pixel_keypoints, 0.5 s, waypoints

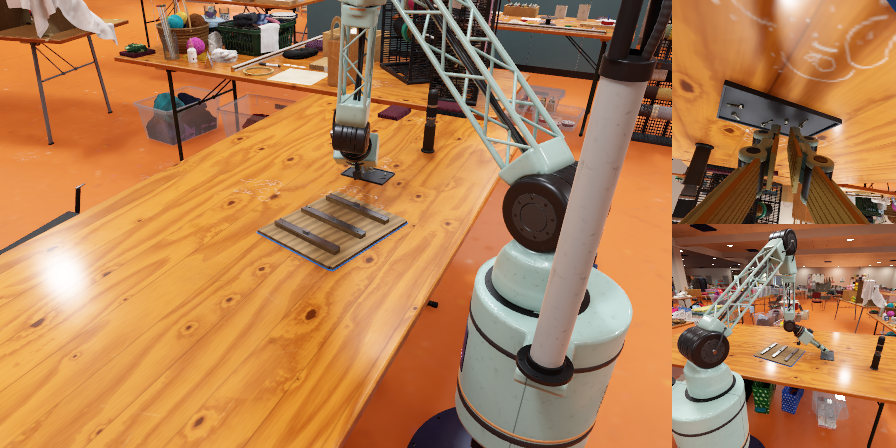R 86 -187 1698, 14 11 98, -98 -10 15, 12. Base. Camera 728, 1 -87 -50

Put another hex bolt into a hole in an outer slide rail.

R522400505533413504520412505 B500500500
